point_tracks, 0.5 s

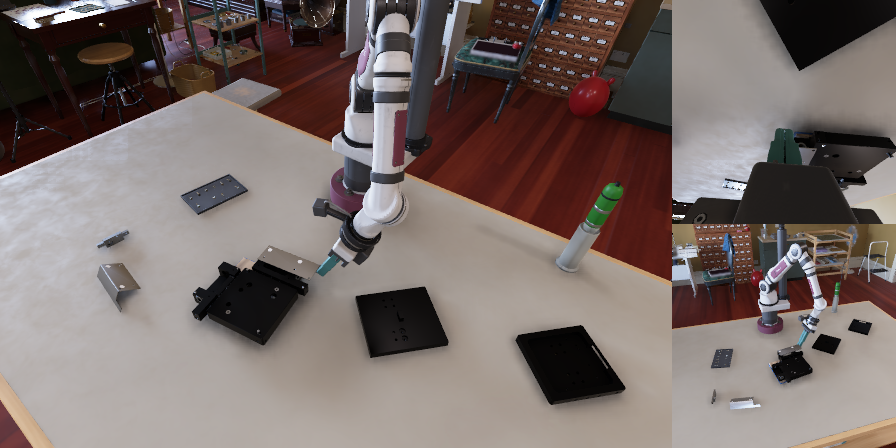R -24 91 788, -42 50 76, -45 61 -65, 0. Camera 652, 1 -73 -68
0: (349.7, 240.4, 0.697)
1: (325.6, 264.4, 0.795)
2: (320.9, 271.1, 0.781)

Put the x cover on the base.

0: (345.5, 248.7, 0.692)
1: (321.6, 271.7, 0.790)
2: (316.9, 278.5, 0.776)
